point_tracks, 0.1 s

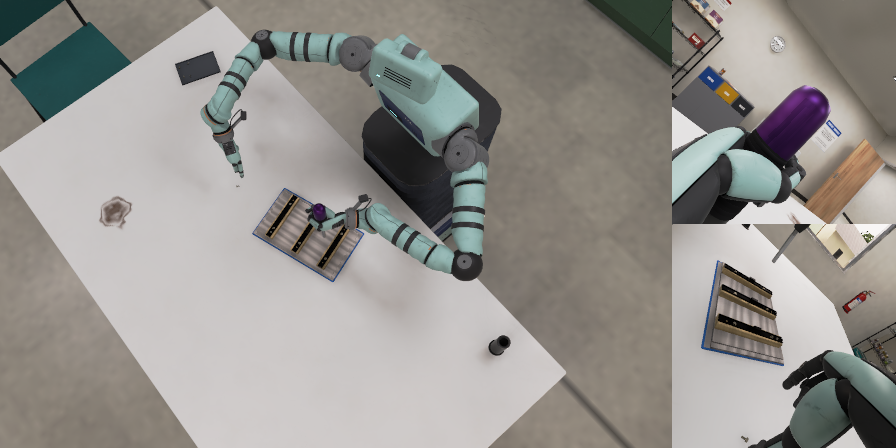R -313 -190 1991, 5 34 94, 28 90 -34, 44, tips 13 1 105, 13 77 105, 5 37 63. L -84 -44 1760, -82 -55 15, 57 -75 34, 0, tips 30 -50 89, 16 -29 67, 5 -26 64. Base. Camera 1909, -5 -34 -94
0: (230.3, 147.2, 1.878)
1: (235.8, 155.8, 2.002)
2: (240.3, 172.8, 1.980)
3: (0.013, 0.001, 0.105)
4: (0.013, 0.077, 0.105)
5: (0.005, 0.037, 0.063)
10: (340.3, 230.8, 1.742)
11: (307.7, 204.9, 1.764)
12: (303.6, 210.1, 1.757)
13: (0.030, -0.050, 0.089)
14: (0.016, -0.029, 0.067)
15: (0.005, -0.026, 0.064)
base: (0.000, 0.000, 0.000)

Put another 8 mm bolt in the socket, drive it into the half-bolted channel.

0: (230.6, 147.3, 1.877)
1: (236.1, 155.9, 2.001)
2: (240.6, 173.0, 1.979)
10: (340.7, 231.0, 1.741)
11: (308.2, 205.1, 1.763)
12: (304.1, 210.3, 1.756)
13: (0.028, -0.062, 0.081)
14: (0.017, -0.036, 0.042)
15: (0.005, -0.037, 0.041)
